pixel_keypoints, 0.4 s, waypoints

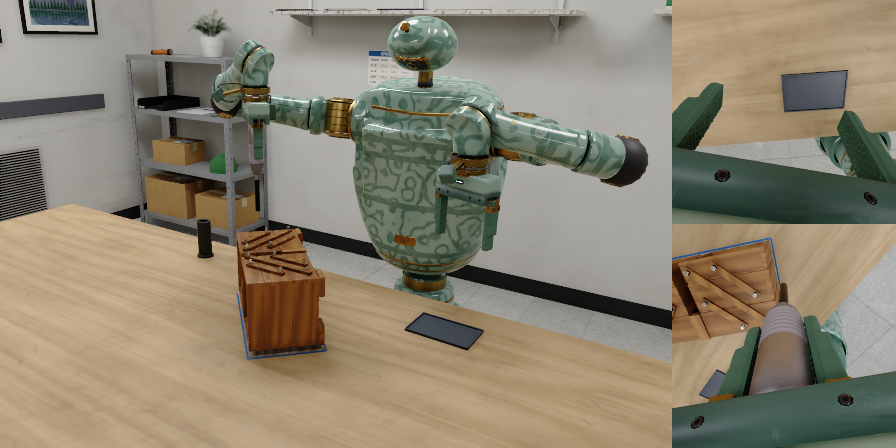R -188 -170 1360, -2 95 32, -27 -31 91, 35. L 237 21 1068, -1 95 32, -63 -26 73, 100. Base. Camera 626, 2 -95 -32

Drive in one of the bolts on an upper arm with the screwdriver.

R433315470435397472433391467 L631422499601503499651529499 B500500500
